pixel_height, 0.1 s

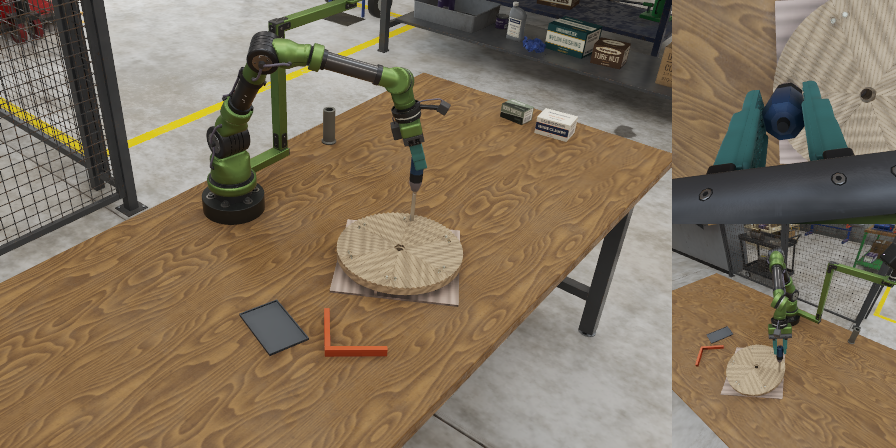R 219 859 1526, 30 95 1, 0 1 -100, 31. Camera 1079, 1 57 82, 100 -2 0

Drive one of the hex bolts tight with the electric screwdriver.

R418162214500500500469
